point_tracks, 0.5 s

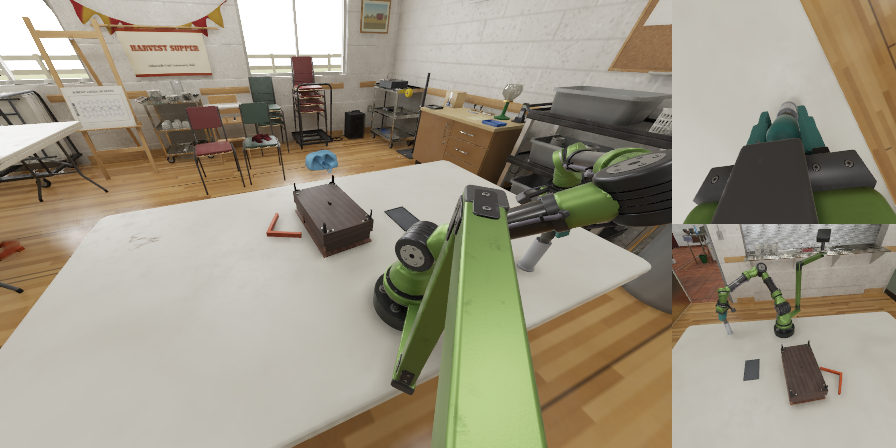R 623 10 650, 38 72 57, 4 61 -79, 39. Camera 561, 0 -80 -60
0: (562.5, 192.5, 0.581)
1: (546.4, 220.2, 0.674)
2: (563.0, 233.0, 0.627)

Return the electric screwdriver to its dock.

0: (560.7, 195.0, 0.586)
1: (541.0, 219.0, 0.690)
2: (566.0, 238.7, 0.619)
